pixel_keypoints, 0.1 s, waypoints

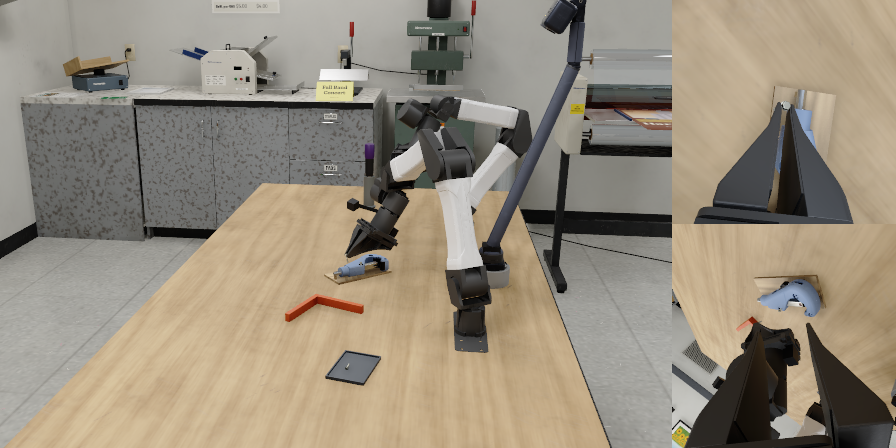R 162 -125 2020, -46 87 -16, 76 48 44, 33. L 34 74 1812, -52 85 10, -49 -39 78, 6. Camera 693, 0 -95 -30

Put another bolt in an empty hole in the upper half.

R574379500548425499564441501 L567482521535529527537535530
